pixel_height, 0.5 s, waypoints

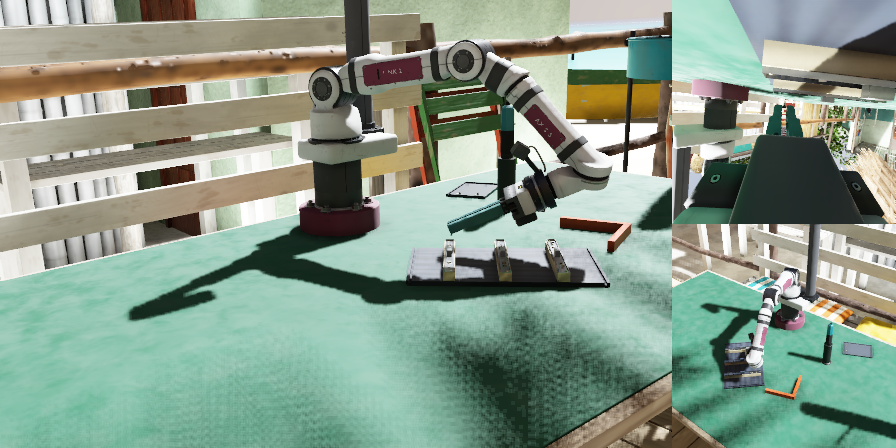R 193 338 1193, -90 39 17, -18 2 -98, 6. Camera 396, -1 26 96, 100 5 0

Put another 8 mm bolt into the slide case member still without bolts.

R452232045499501502494
